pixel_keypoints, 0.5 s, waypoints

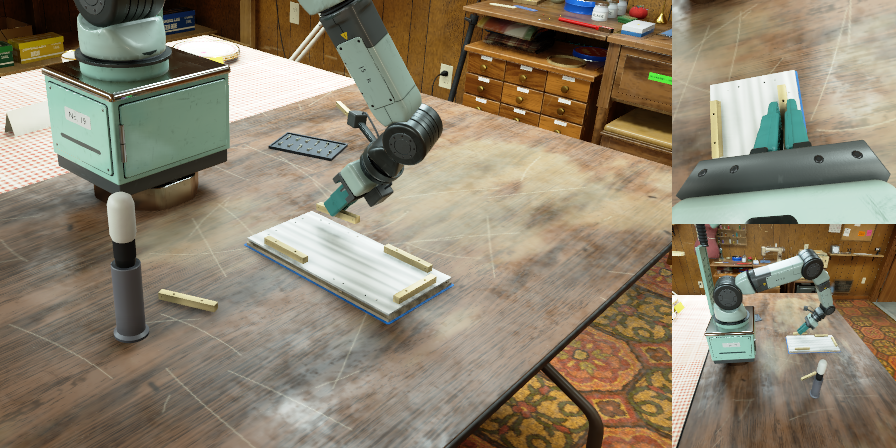R 1 -33 1352, -51 45 73, 68 -31 66, 10. Camera 655, 5 -89 -46

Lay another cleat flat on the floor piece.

R543439516498486517506482512
